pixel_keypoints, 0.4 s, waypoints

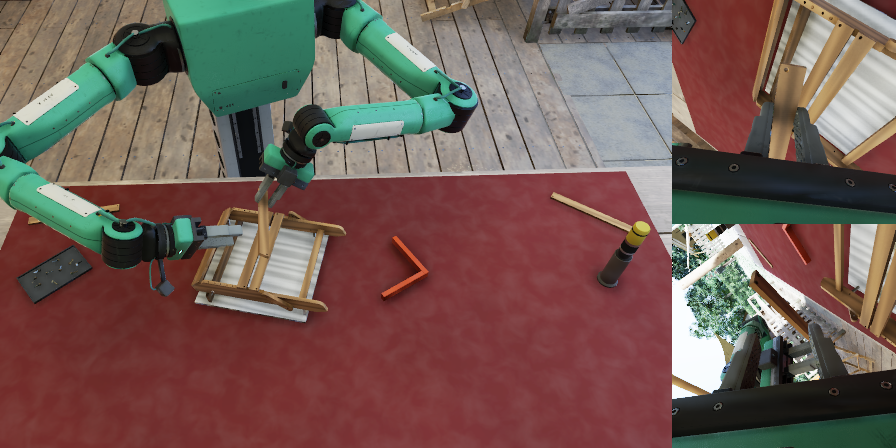R -211 24 1136, 86 -6 50, -45 37 81, 48. L -158 -56 1261, -54 69 48, 84 37 41, 21. Base. Camera 1136, 1 -64 -77

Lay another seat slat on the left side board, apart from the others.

R299497525364498534349507536 L403407516407468531393464543 B500500500
